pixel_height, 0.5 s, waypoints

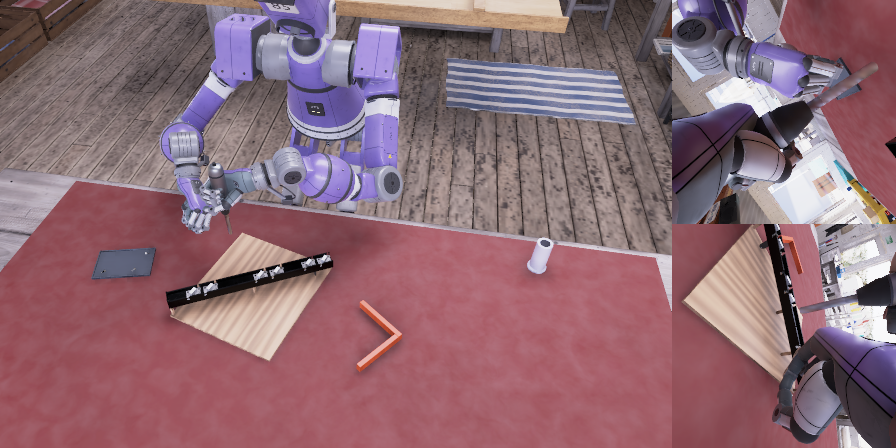R -377 995 991, -38 83 -40, 73 0 -68, 0, tips 18 39 106, 20 51 108, 7 45 64, -10 42 57. L -307 847 911, -60 17 -78, 78 -10 -62, 0, tips 36 -65 102, 20 -36 70, 5 -35 69, -9 -32 65. Base. Camera 1082, 0 70 72, 100 1 0

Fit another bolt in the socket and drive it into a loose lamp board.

R206229083468447518500t500503498i500497497m500500500r500499501 L202209235501500500500t498495497i502492486m500491490r498489487 B500500500
